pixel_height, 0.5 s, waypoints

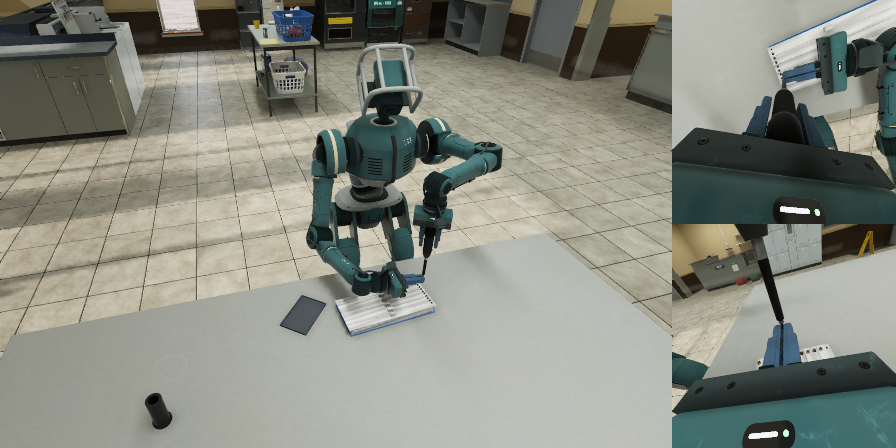R 280 902 982, 95 14 28, 28 0 -96, 2. L 289 754 986, 0 100 0, -97 0 24, 35. Base. Camera 999, 0 57 82, 100 0 0

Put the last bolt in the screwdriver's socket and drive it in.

R419277098500500500498 L427245232500500500465 B500500500
